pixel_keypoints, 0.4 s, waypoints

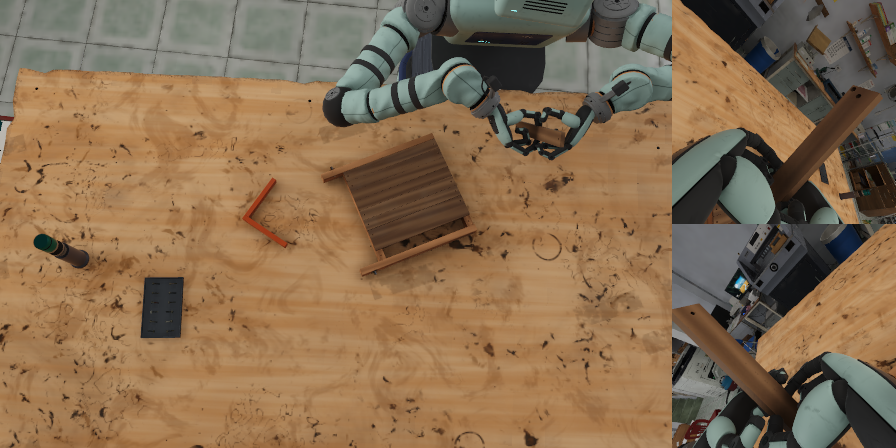R 419 -185 1207, 100 3 1, -4 96 27, 12, tips 14 22 90, 15 55 91, 6 38 53. L 404 -184 1193, -100 -5 1, 5 -96 -26, 26, tips 13 -13 91, 13 -66 92, 5 -37 60. Base. Camera 1466, 1 -25 -97

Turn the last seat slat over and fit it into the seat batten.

R645360500704355501702371499t501510495i502489495m500500500 L758367500700347501697377499t500500500i500501500m500500502
